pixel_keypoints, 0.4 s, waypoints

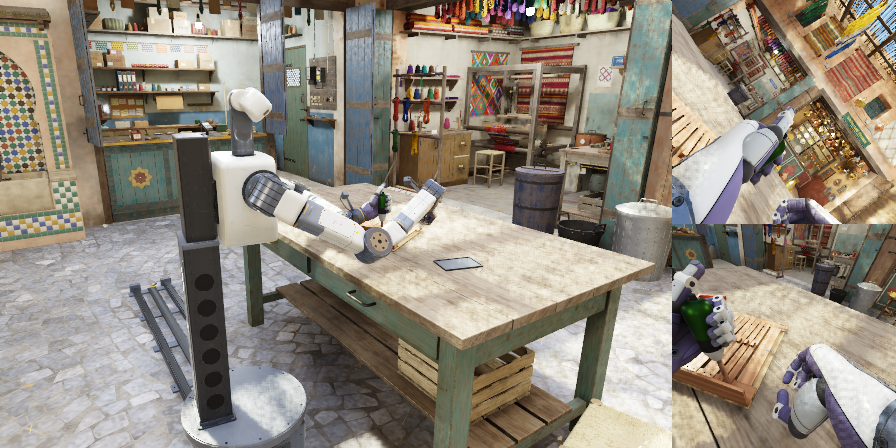R 286 7 1741, -42 76 49, 51 -25 82, 1, tips 17 35 106, 18 59 108, 6 43 74, -10 40 66, -21 39 60. L 231 -93 1781, 95 -16 -28, -20 41 -89, 0, tips 68 -94 79, 21 -46 88, 5 -39 82, -11 -36 77, -29 -45 78. Base. Camera 609, -1 -96 -28

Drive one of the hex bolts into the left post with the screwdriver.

R591464500573501502574501497t500501500i500500501m500500500r500500500l500500500 L529470500558464500558462500t496499502i500501496m500499495r500500495l500501498 B500500500
